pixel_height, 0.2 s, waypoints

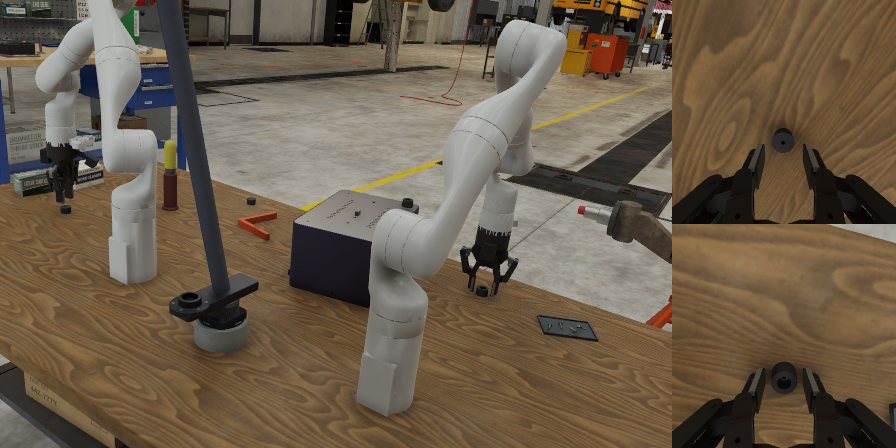R 410 600 1292, 0 100 0, 92 0 -38, 42. L -694 569 1582, 0 100 0, -7 0 -100, 42. Camera 627, 3 35 94, 100 -10 0

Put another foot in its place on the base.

R483283028501500500473 L064191059500501500500
